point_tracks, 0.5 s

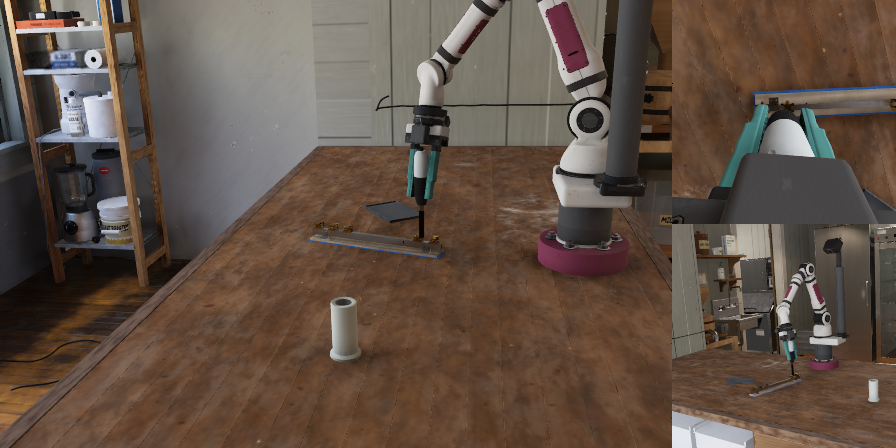R 174 -66 1414, -11 99 10, -81 -15 57, 30. Camera 516, -4 -95 -31
0: (426.4, 133.0, 1.402)
1: (429.9, 192.7, 1.399)
2: (408.5, 189.7, 1.428)

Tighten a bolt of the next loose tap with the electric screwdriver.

0: (426.3, 135.4, 1.403)
1: (423.3, 194.1, 1.409)
2: (414.8, 192.9, 1.421)
